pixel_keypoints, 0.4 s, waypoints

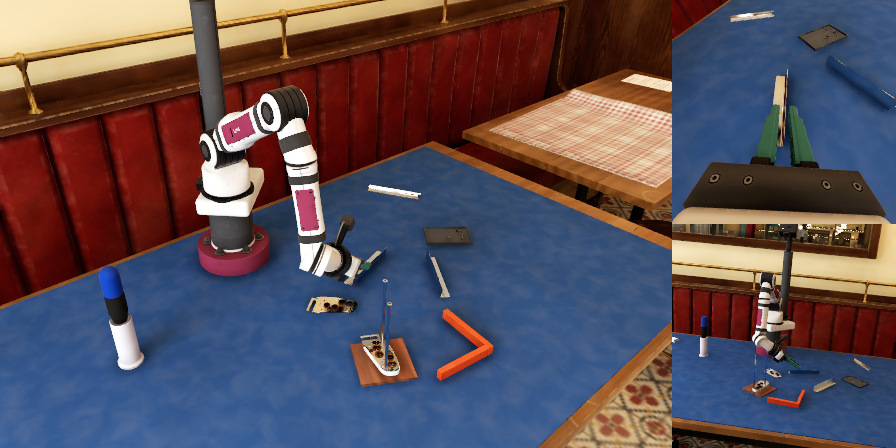R 59 90 1310, 40 11 91, 83 38 -41, 12. Camera 804, 0 -85 -52

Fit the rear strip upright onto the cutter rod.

R504568511519566510531575510
